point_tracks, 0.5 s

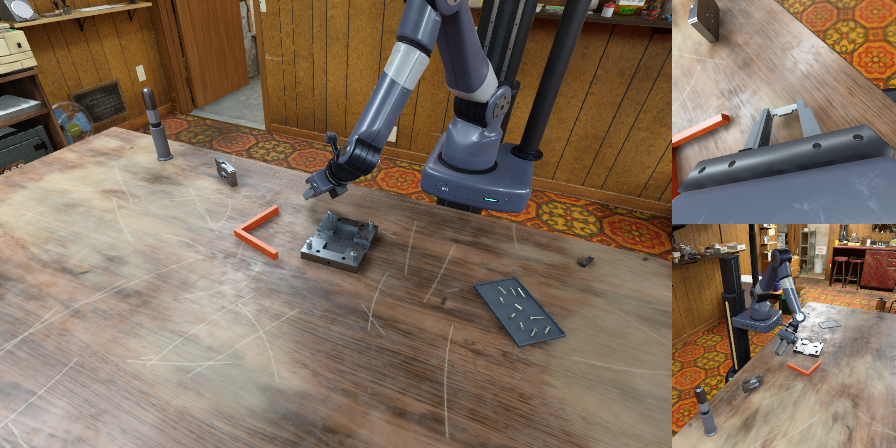R -56 -82 988, -47 27 84, 74 -39 54, 38. Base. Camera 1318, 2 -80 -60
0: (335.5, 173.2, 0.888)
1: (304.6, 194.9, 0.973)
2: (321.9, 187.2, 1.004)
base: (0.000, 0.000, 0.000)

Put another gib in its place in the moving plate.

0: (326.6, 158.4, 0.851)
1: (310.1, 188.2, 0.947)
2: (317.1, 186.3, 0.956)
